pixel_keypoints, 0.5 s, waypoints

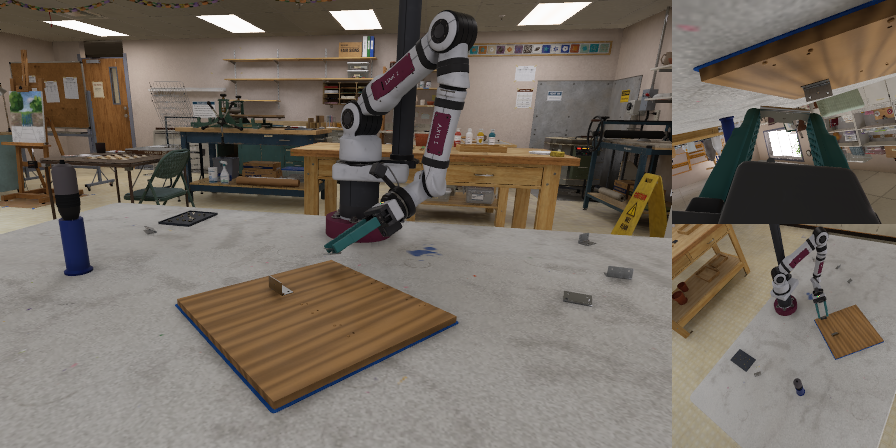R -1 42 769, -80 52 -30, 31 -6 -95, 41. Camera 295, 2 -97 -26

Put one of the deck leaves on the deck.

R555489520506538495524548514
